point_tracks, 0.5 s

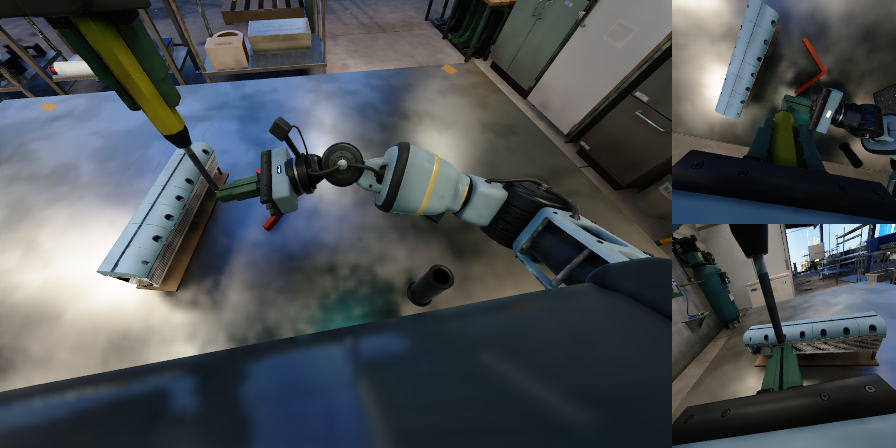R -193 -54 393, -97 22 6, -16 -85 51, 2. L -206 -144 248, 1 52 85, 99 -15 8, 30. Base. Camera 1205, 0 -52 -85
0: (291.0, 176.5, 0.386)
1: (224.6, 197.2, 0.387)
2: (225.7, 187.6, 0.398)
10: (16.0, -95.0, 0.145)
11: (172.5, 90.7, 0.250)
12: (124.9, 95.3, 0.246)
base: (0.000, 0.000, 0.000)

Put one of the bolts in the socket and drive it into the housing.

0: (291.0, 176.6, 0.386)
1: (224.5, 196.8, 0.387)
2: (225.6, 188.0, 0.397)
10: (29.2, -74.8, 0.152)
11: (162.8, 99.5, 0.255)
12: (144.0, 101.3, 0.253)
